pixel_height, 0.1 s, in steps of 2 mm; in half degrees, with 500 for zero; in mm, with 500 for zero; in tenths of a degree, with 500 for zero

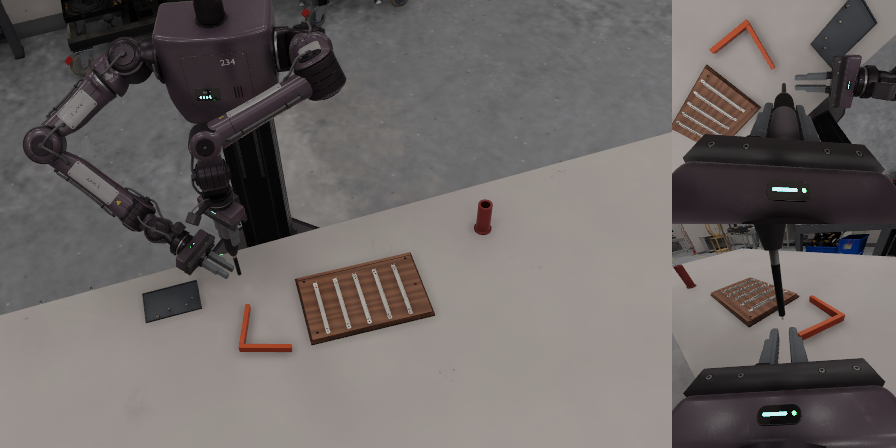R -385 1477 1169, 84 29 -46, -48 2 -87, 14. L -350 1321 1150, 0 100 -1, -79 0 62, 32. Base. Camera 2324, -5 75 66, 100 7 0

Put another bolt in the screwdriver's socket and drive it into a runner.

R220268425515504500496 L235237502500500500468 B500500500
